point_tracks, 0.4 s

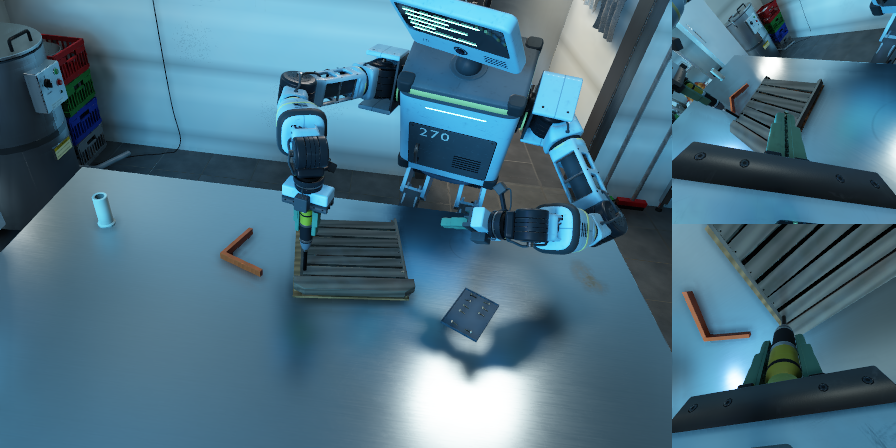R -71 8 1194, -7 78 62, 93 28 -24, 32. L 275 -2 1224, -72 -3 69, 65 31 69, 2. Base. Camera 937, 7 -78 -63
0: (307.5, 185.1, 1.119)
1: (295.7, 223.3, 1.200)
2: (315.6, 229.3, 1.188)
10: (492.4, 223.5, 1.141)
11: (448.6, 223.4, 1.231)
12: (444.3, 220.6, 1.216)
base: (0.000, 0.000, 0.000)

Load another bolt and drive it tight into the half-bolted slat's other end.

0: (307.4, 186.6, 1.121)
1: (299.0, 225.5, 1.200)
2: (312.1, 229.5, 1.192)
10: (481.8, 235.2, 1.205)
11: (437.9, 223.0, 1.277)
12: (434.1, 225.7, 1.260)
